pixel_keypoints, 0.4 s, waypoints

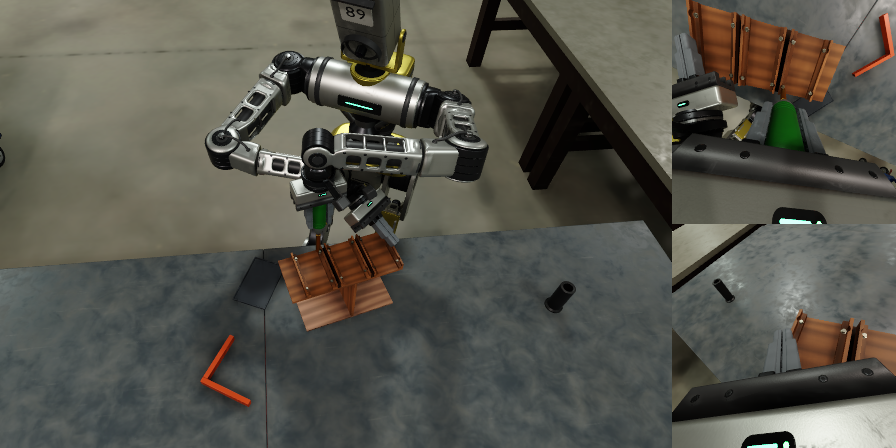R 139 40 1124, 64 76 8, -64 59 -49, 0. L -39 -8 1026, -2 64 76, -93 26 -24, 33. Base. Camera 1880, 3 -62 -78

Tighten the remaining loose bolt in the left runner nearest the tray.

R524469503557520506551529503 L482432493479492497487489489 B500500500
